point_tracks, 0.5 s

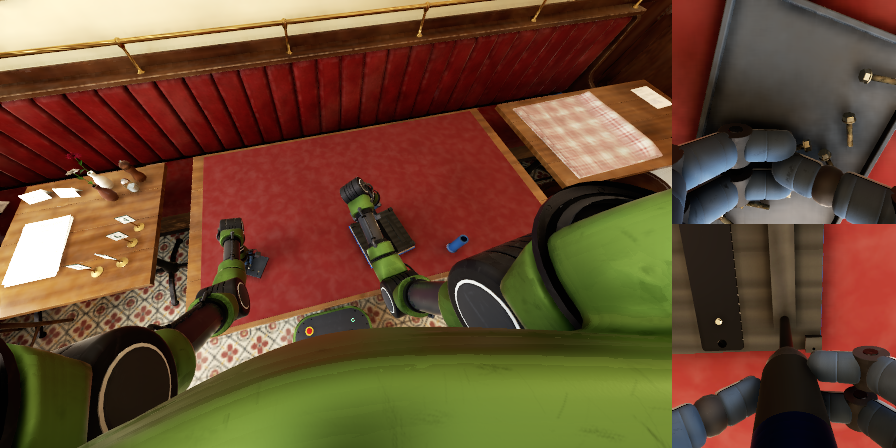R 121 -35 950, -1 45 89, -88 42 -22, 18, tips 0 -17 127, 12 20 130, -12 16 129. L -388 177 1002, 0 44 90, -3 90 -44, 0, tips 0 3 127, 12 -3 129, -12 -2 128. Base. Camera 1738, 0 -45 -89
0: (367.4, 199.3, 0.843)
1: (367.4, 212.9, 0.954)
2: (359.7, 216.7, 0.946)
3: (0.000, -0.017, 0.127)
4: (0.012, 0.020, 0.130)
5: (-0.012, 0.016, 0.129)
10: (237.8, 254.1, 0.894)
11: (247.8, 264.8, 0.997)
12: (248.7, 260.5, 1.006)
13: (0.000, 0.003, 0.127)
14: (0.012, -0.003, 0.129)
15: (-0.012, -0.002, 0.128)
base: (0.000, 0.000, 0.000)

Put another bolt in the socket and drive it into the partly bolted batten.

0: (367.2, 201.3, 0.853)
1: (365.7, 215.2, 0.962)
2: (361.0, 217.5, 0.957)
3: (0.000, 0.000, 0.116)
4: (0.012, 0.003, 0.122)
5: (-0.012, 0.004, 0.123)
10: (235.3, 251.7, 0.871)
11: (245.8, 263.0, 0.974)
12: (246.7, 258.5, 0.983)
13: (0.000, -0.004, 0.123)
14: (0.012, 0.004, 0.126)
15: (-0.012, 0.003, 0.126)
